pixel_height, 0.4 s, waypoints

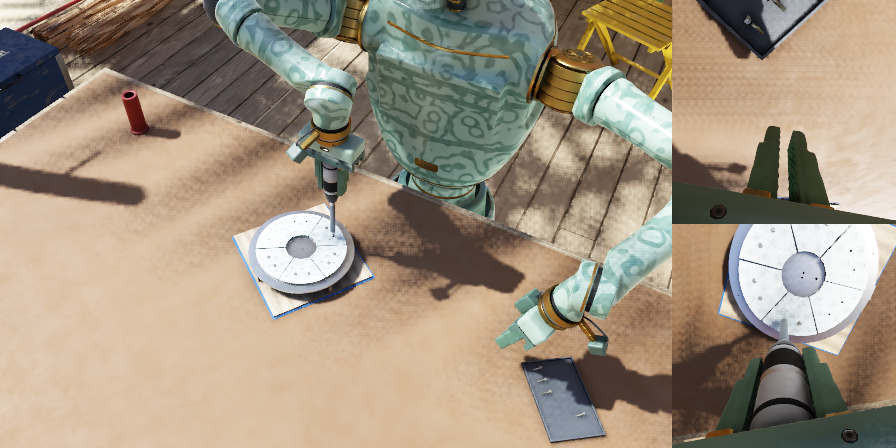R -8 787 800, 1 100 0, -87 1 50, 33. L 299 906 537, -40 91 14, -70 -20 -69, 9. Base. Camera 976, 0 75 66, 100 0 0

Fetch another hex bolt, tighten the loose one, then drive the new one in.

R331183191500500500490 L522354064510454476501
